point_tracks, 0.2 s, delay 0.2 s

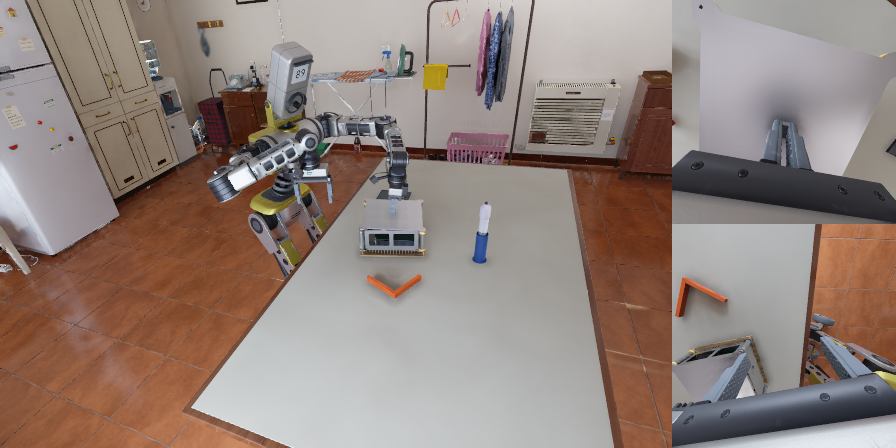R -71 -84 1310, 9 85 52, -99 0 17, 97. L 218 -51 1478, -2 84 54, 15 -53 84, 8. Base. Camera 873, -9 -85 -52
0: (309.4, 165.4, 1.248)
1: (331.0, 198.0, 1.300)
2: (297.1, 198.5, 1.320)
10: (395.2, 181.2, 1.413)
11: (392.0, 207.8, 1.489)
12: (391.9, 211.4, 1.466)
base: (0.000, 0.000, 0.000)

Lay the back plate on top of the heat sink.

10: (394.9, 180.8, 1.414)
11: (391.5, 207.5, 1.490)
12: (391.2, 210.8, 1.468)
